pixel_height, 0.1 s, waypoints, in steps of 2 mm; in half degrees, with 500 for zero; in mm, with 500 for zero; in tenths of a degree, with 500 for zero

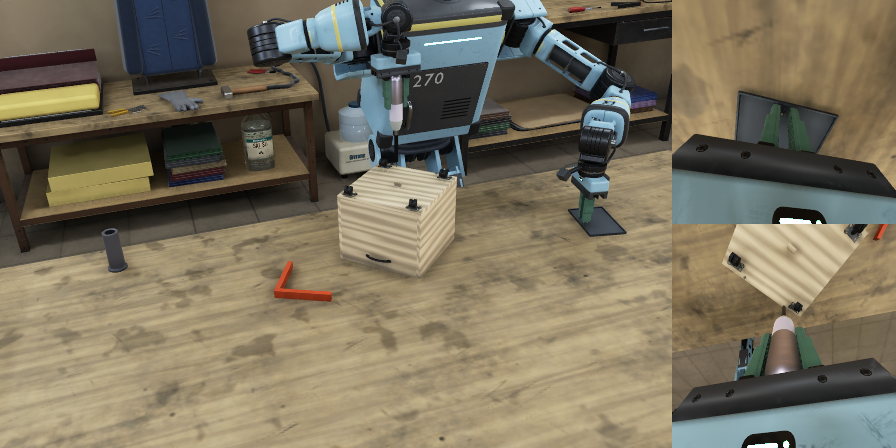R 124 519 1588, 0 100 0, -95 0 -31, 32. L 614 835 1550, -1 100 0, -11 0 99, 12. Base. Camera 1622, -2 47 88, 100 5 0

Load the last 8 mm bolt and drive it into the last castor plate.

R394102552500500500468 L583214394500499500500 B500499500
